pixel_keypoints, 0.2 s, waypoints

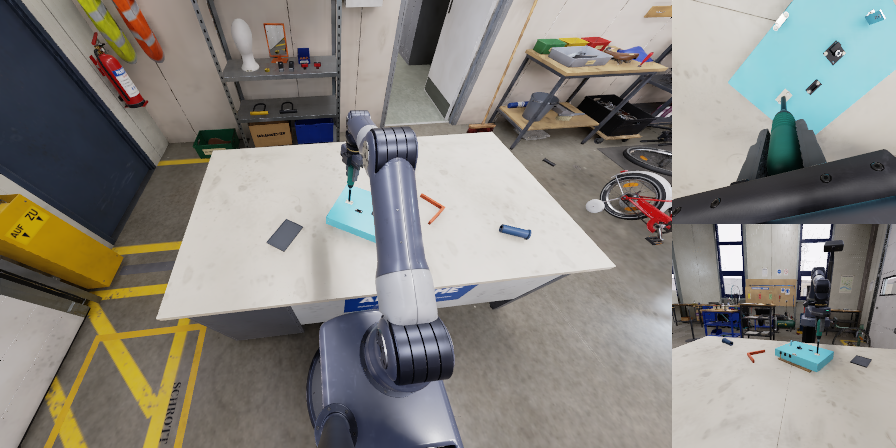R 64 -195 904, -4 61 79, 58 66 -48, 31. Base. Head -6 54. Camera 842, 0 -59 -81

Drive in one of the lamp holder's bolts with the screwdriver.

R518389500512424497517431503
